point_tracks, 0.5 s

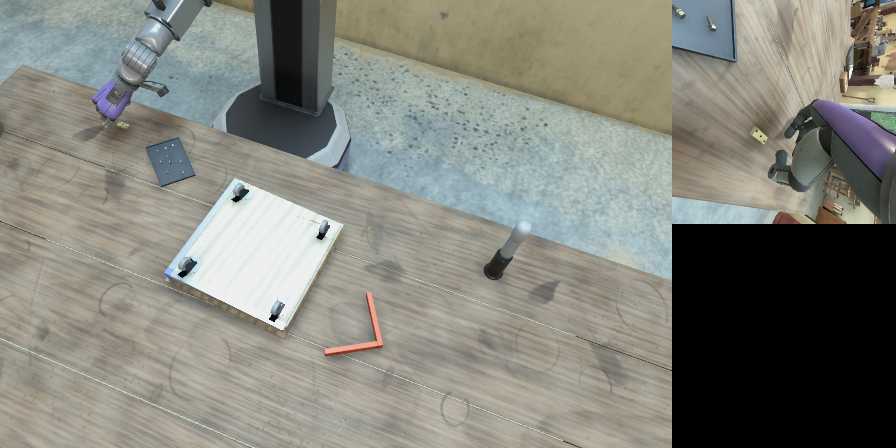R -619 -310 1410, -41 1 91, -53 81 -25, 7, tips 17 29 104, 18 66 105, 6 37 87, -9 32 78, -19 32 70. Base. Camera 1107, 5 -53 -85
0: (115.1, 102.9, 1.300)
1: (117.6, 109.1, 1.413)
2: (111.4, 116.4, 1.406)
3: (0.017, 0.029, 0.104)
4: (0.018, 0.066, 0.105)
5: (0.006, 0.037, 0.087)
6: (-0.009, 0.032, 0.078)
7: (-0.019, 0.032, 0.070)
base: (0.000, 0.000, 0.000)

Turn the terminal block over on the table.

0: (95.5, 93.5, 1.302)
1: (113.4, 108.5, 1.422)
2: (108.0, 116.3, 1.416)
5: (0.006, 0.036, 0.086)
6: (-0.009, 0.031, 0.077)
7: (-0.018, 0.033, 0.070)
